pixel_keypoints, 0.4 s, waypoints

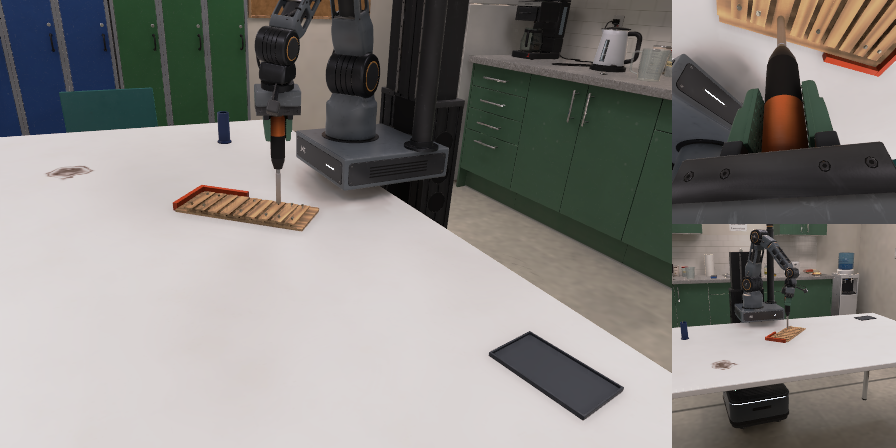R -130 -202 1126, -6 84 53, -98 6 -20, 33. Base. Camera 469, 3 -91 -41

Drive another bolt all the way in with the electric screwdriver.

R442285500446365498437365504 B500500500
